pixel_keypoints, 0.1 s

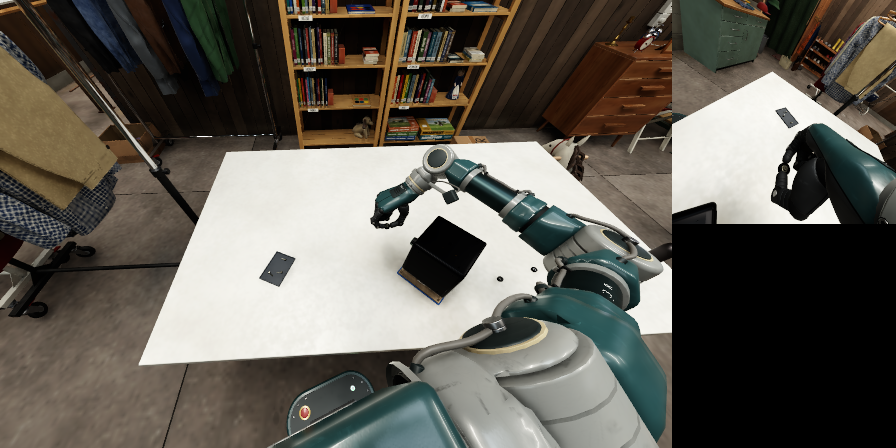R 144 11 648, -3 72 69, -99 7 -13, 5, tips 17 31 107, 18 59 109, 6 43 71, -10 41 63, -21 39 57. Base. Head -22 52. Camera 714, 0 -61 -79

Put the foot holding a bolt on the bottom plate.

R566448491560498491554499492t500502500i500498499m500500500r500500500l500500501 B500500500 E500500
